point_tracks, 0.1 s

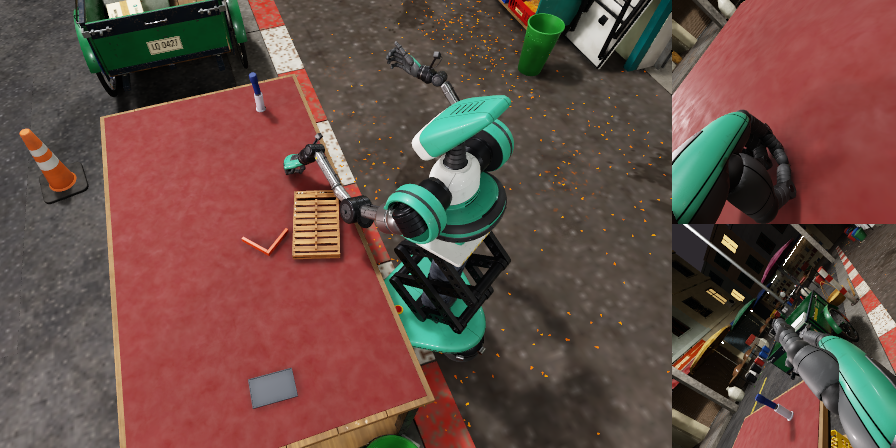R 213 -664 1945, -99 10 -9, -14 -83 53, 0, tips 64 96 80, 23 80 105, 5 84 111, -13 78 105, -32 68 91. L -180 -225 2074, -1 56 83, 95 27 -17, 0, tips 17 -39 106, 19 -52 108, 7 -44 71, -10 -40 63, -21 -39 57. Base. Camera 1579, -2 -56 -83
0: (415.3, 59.1, 1.956)
1: (387.3, 62.8, 1.939)
2: (386.4, 59.6, 1.950)
3: (0.064, 0.096, 0.080)
4: (0.023, 0.080, 0.105)
5: (0.005, 0.084, 0.111)
6: (-0.013, 0.078, 0.105)
7: (-0.032, 0.068, 0.091)
10: (292.0, 152.9, 1.974)
11: (296.0, 172.1, 2.072)
12: (291.7, 171.0, 2.075)
13: (0.017, -0.039, 0.106)
14: (0.019, -0.052, 0.108)
15: (0.007, -0.044, 0.071)
16: (-0.010, -0.040, 0.063)
17: (-0.021, -0.039, 0.057)
base: (0.000, 0.000, 0.000)

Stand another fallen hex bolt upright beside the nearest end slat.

0: (415.4, 59.1, 1.956)
1: (387.4, 62.7, 1.939)
2: (386.4, 59.5, 1.950)
3: (0.065, 0.096, 0.080)
4: (0.023, 0.079, 0.105)
10: (292.0, 151.6, 1.967)
11: (296.0, 170.9, 2.065)
12: (291.7, 169.8, 2.068)
13: (0.017, -0.040, 0.106)
14: (0.019, -0.051, 0.107)
16: (-0.010, -0.040, 0.064)
